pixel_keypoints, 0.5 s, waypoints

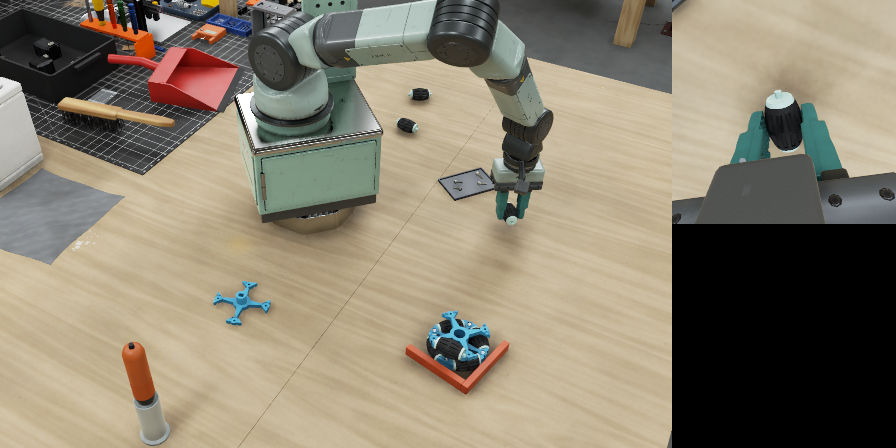R 363 -27 1596, 0 75 66, 100 -3 4, 32. Camera 1082, 0 -75 -66

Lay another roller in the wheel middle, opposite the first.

R678420458656490461677500450
